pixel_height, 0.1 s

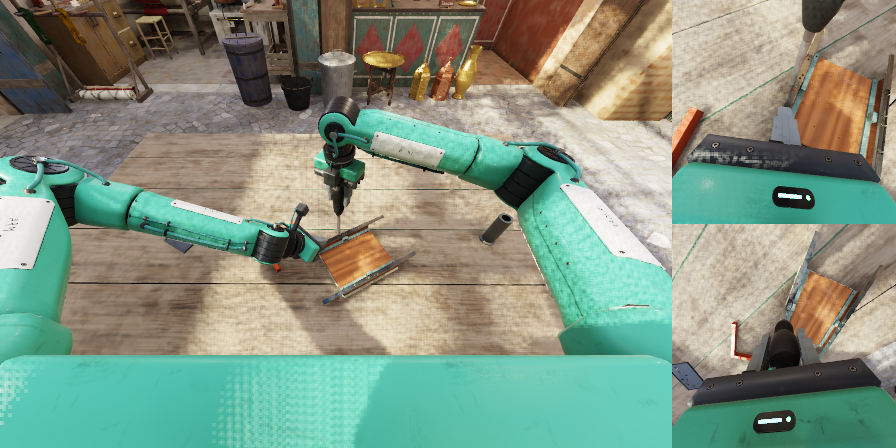R 8 444 431, 0 100 -1, 86 -1 -51, 37. L -41 587 390, 51 70 50, 70 0 -71, 0. Base. Head 0 52. Camera 640, 0 79 61, 100 0 0

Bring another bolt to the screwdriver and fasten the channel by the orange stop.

R338197197500500500490 L321241046499500501500 B500500500 E500500
